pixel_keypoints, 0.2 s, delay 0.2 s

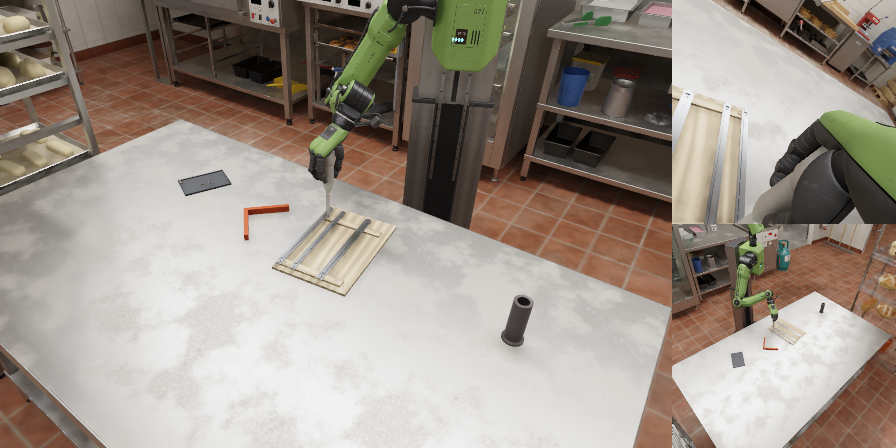R -25 -127 1345, -3 80 60, -82 33 -47, 23, tips 15 20 124, 23 58 125, 6 58 125, -10 43 56. Base. Camera 845, 0 -81 -59

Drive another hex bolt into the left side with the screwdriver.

R489373505493429502485434508t501506499i500497499m500497499r501500500 B500500500
